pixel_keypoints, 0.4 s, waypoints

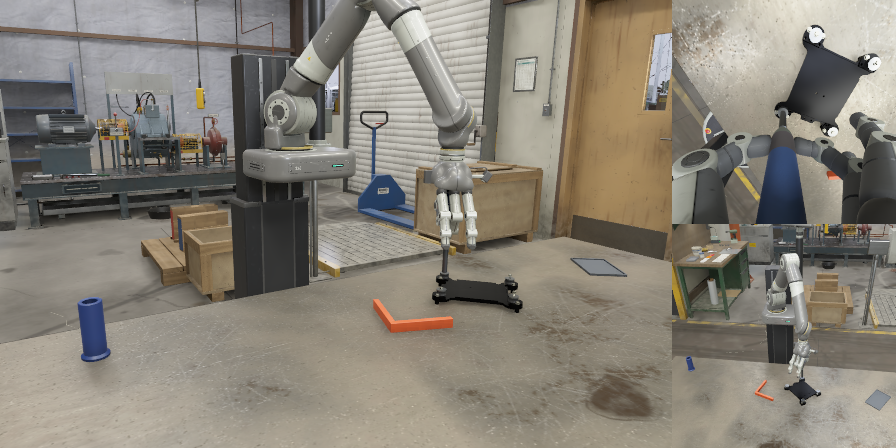R 276 18 1215, -1 97 22, 6 22 -97, 22, tips 0 -26 157, 30 94 176, 0 20 159, -30 94 176. Base. Camera 426, 0 -98 -22

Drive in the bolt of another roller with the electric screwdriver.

R612444502607514497611518509t500515493m500475486r500500500 B500500500
